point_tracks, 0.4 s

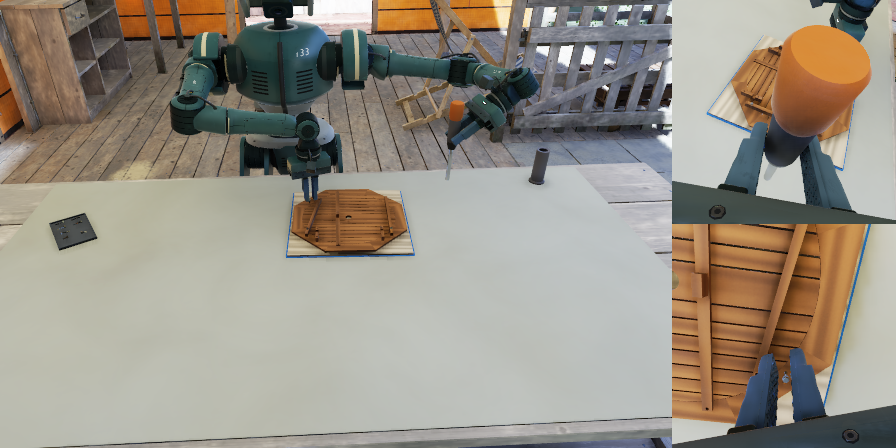R -71 -79 1455, 2 83 55, -94 21 -28, 12. L 300 -223 1316, -78 60 20, -21 -55 81, 29. Base. Camera 793, -1 -83 -55
0: (307.6, 156.3, 1.389)
1: (315.1, 193.7, 1.459)
2: (304.3, 195.9, 1.450)
10: (492.1, 105.5, 1.292)
11: (448.9, 131.8, 1.336)
12: (456.5, 139.7, 1.296)
base: (0.000, 0.000, 0.000)

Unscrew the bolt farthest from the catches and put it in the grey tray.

0: (306.7, 153.4, 1.412)
1: (313.0, 189.8, 1.486)
2: (303.8, 193.3, 1.470)
10: (492.1, 105.2, 1.292)
11: (451.1, 133.8, 1.323)
12: (454.2, 137.0, 1.307)
